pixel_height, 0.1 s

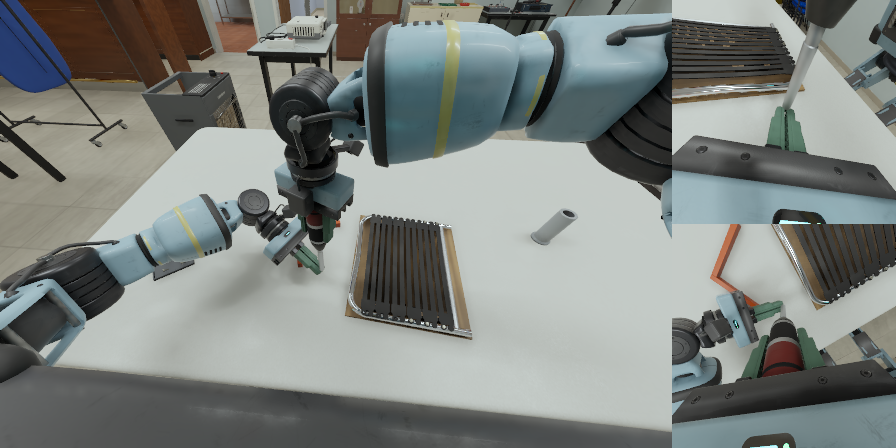R -34 318 256, -2 100 -4, 86 0 -52, 37. L -44 476 266, 73 48 -49, -56 0 -83, 2. Base. Head 5 50. Camera 525, 0 76 65, 100 0 0

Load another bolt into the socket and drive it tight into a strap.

R317229207500482501488 L317267049500500500498 B500500500
